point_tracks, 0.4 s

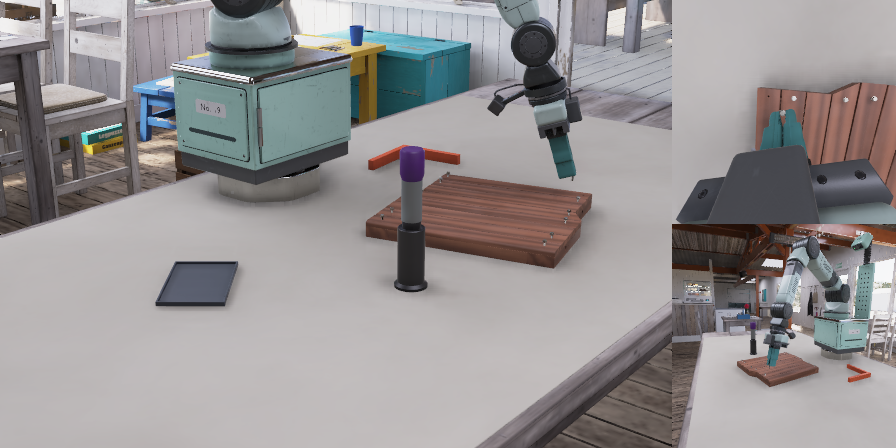R 387 -93 1702, 30 91 28, -22 35 -91, 6. Camera 583, -1 -94 -34
0: (547.9, 100.2, 1.668)
1: (565.1, 165.4, 1.714)
2: (565.0, 170.1, 1.690)

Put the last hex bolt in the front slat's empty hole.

0: (563.4, 109.6, 1.689)
1: (583.5, 173.6, 1.729)
2: (583.4, 177.2, 1.711)
